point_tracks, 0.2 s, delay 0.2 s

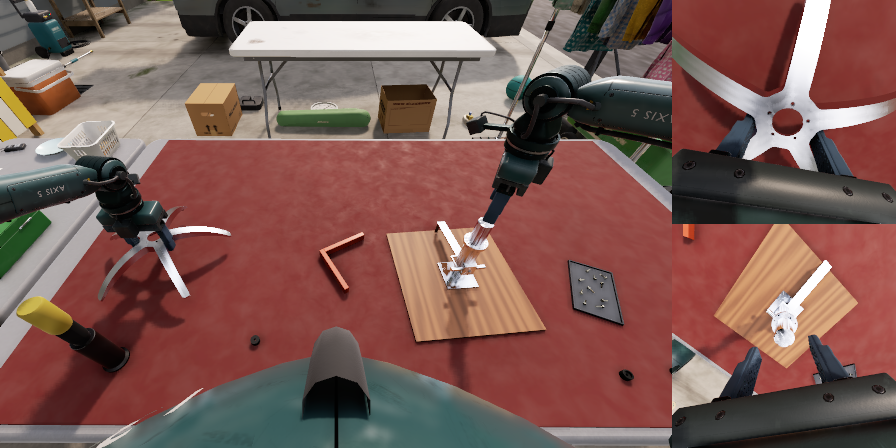R 298 -35 548, 0 69 73, 51 -63 59, 60. L -427 50 685, 0 68 73, 100 -3 2, 65. Base. Head 0 47. Camera 619, 0 -68 -73
0: (523.8, 149.0, 0.460)
1: (489.3, 217.6, 0.524)
2: (497.2, 192.6, 0.571)
10: (126.4, 207.4, 0.597)
11: (171.6, 243.6, 0.686)
12: (135.1, 244.8, 0.684)
base: (0.000, 0.000, 0.000)
head: (0.001, 0.821)

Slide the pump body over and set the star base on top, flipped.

0: (523.9, 148.8, 0.460)
1: (489.4, 217.5, 0.524)
2: (497.2, 192.5, 0.571)
10: (124.1, 204.4, 0.590)
11: (168.0, 241.4, 0.679)
12: (135.3, 242.5, 0.677)
